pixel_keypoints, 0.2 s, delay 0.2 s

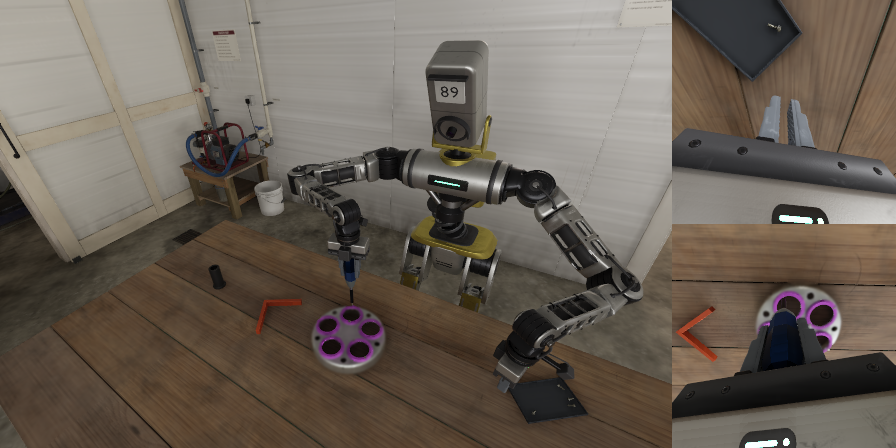R 42 144 1000, 7 84 54, 94 12 -31, 33. L 407 385 803, 1 82 57, -75 38 -54, 11. Base. Camera 854, -7 -84 -54

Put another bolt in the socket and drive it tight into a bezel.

R511520499507568498520571501 L700697484678743494691743472 B500500500
